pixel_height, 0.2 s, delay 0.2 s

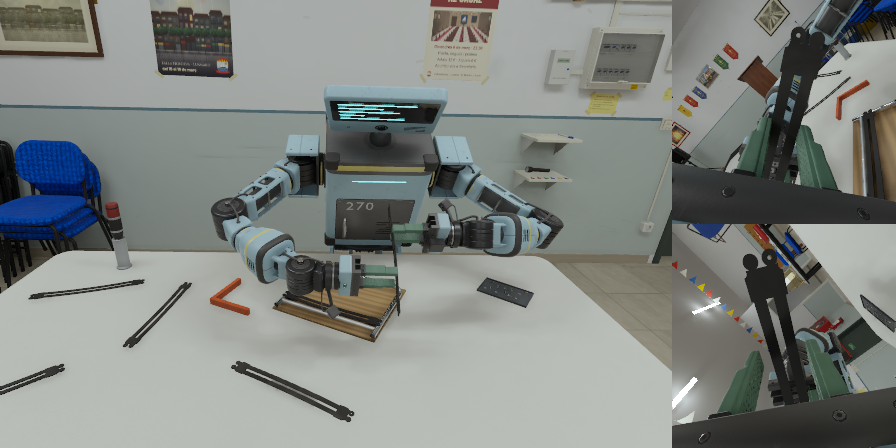R 137 453 778, 100 0 -1, 0 86 51, 44. L 160 389 887, -100 0 -1, -1 86 51, 27. Base. Camera 654, 1 38 92, 100 -2 0

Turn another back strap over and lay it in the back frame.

R391276201500500500500 L395232265500500500490
